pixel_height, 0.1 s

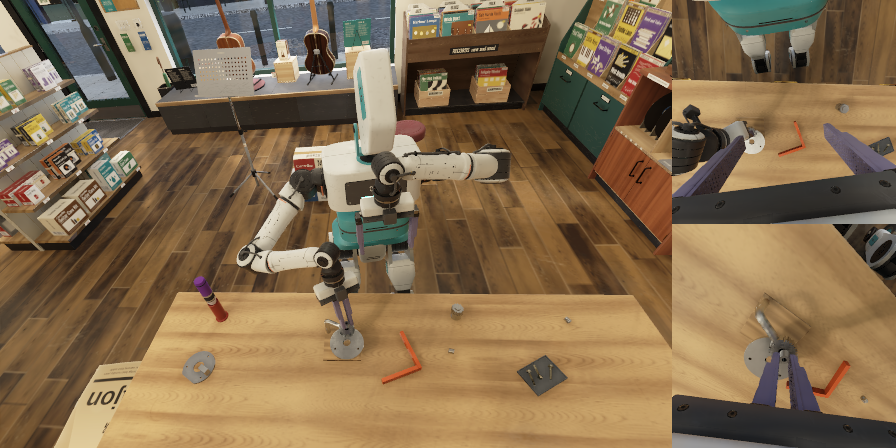R -60 920 533, 13 95 -28, 90 0 43, 15. L 76 665 618, 0 100 0, 100 0 10, 128. Base. Camera 1038, -7 67 74, 99 10 0

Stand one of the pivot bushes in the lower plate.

R345322116500500500485 B500500500
